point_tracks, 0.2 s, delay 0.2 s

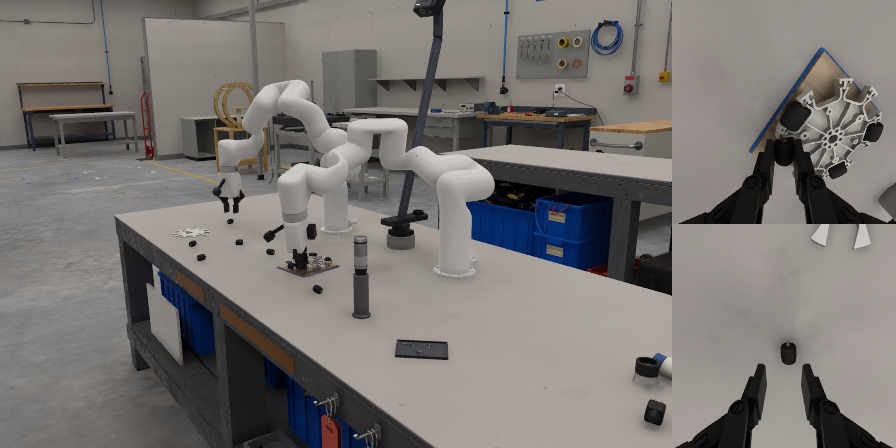R -443 -71 2494, 2 97 23, -91 -8 41, 38. L -106 110 1823, 10 87 48, 18 -49 85, 20. Camera 1344, -2 -97 -24
0: (228.4, 177.9, 2.466)
1: (235.9, 206.5, 2.482)
2: (224.5, 205.6, 2.506)
10: (295.6, 224.7, 1.766)
11: (302.1, 255.1, 1.840)
12: (299.1, 262.1, 1.806)

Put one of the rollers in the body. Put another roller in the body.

10: (296.8, 225.9, 1.765)
11: (302.4, 258.0, 1.831)
12: (300.9, 261.5, 1.814)
